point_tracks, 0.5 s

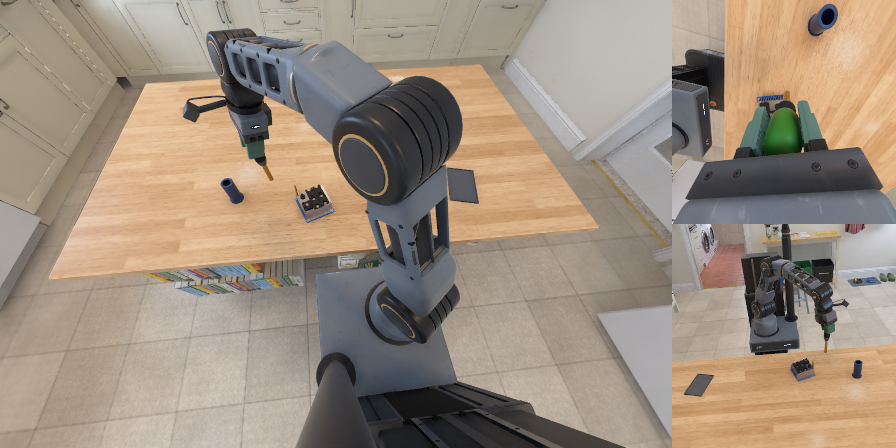R -200 -185 536, -17 52 84, -52 -77 38, 34. Base. Camera 654, 0 -47 -88
0: (243.0, 95.6, 0.436)
1: (255.9, 153.0, 0.526)
2: (247.4, 138.5, 0.546)
base: (0.000, 0.000, 0.000)

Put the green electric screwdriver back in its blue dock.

0: (193.9, 95.3, 0.451)
1: (207.8, 143.0, 0.551)
2: (210.2, 137.2, 0.560)
